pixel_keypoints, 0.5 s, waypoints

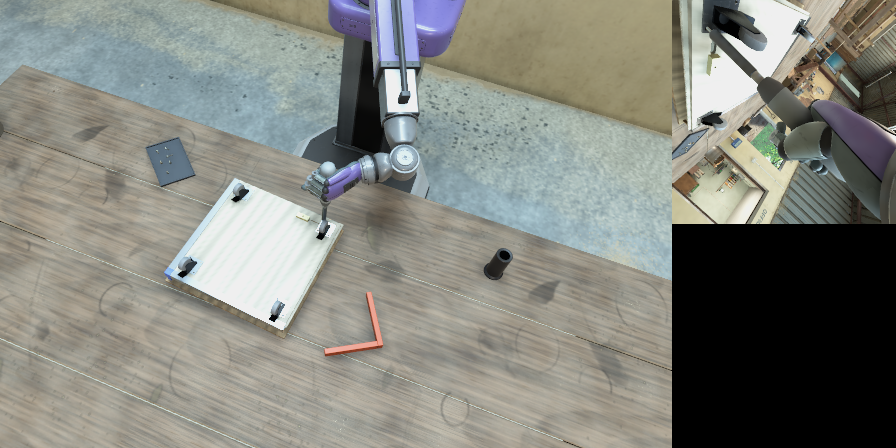R -77 -112 1140, -90 -38 22, -43 84 -33, 0, tips 35 65 101, 19 32 74, 6 29 74, -8 26 69, -20 27 70. Base. Camera 1107, 5 -53 -85

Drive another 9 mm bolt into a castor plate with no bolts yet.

R513454501467418503462432501t499502499i501500499m500500501r500502483l502499480
